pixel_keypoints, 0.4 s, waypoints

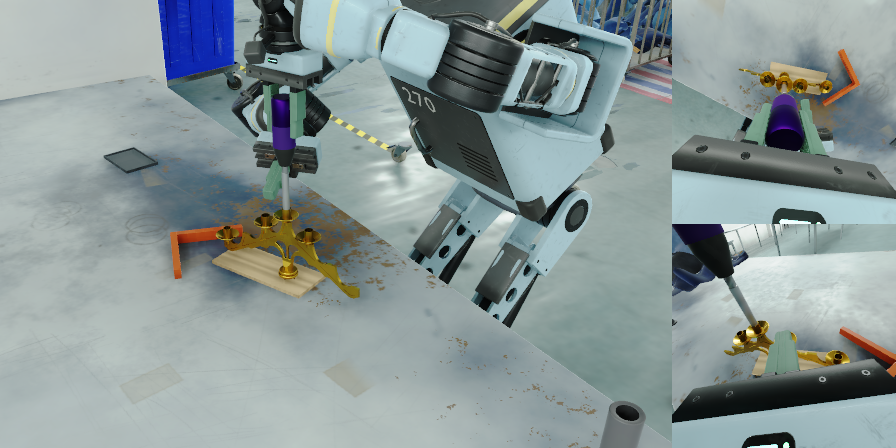R -110 -56 1234, -26 73 -63, -96 -14 24, 0. L -78 -149 1119, -1 89 46, -80 -28 53, 36. Base. Camera 1442, 1 -88 -48

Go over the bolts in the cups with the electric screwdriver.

R455379500442450500428448501 L447238498443351492453356509 B500500500
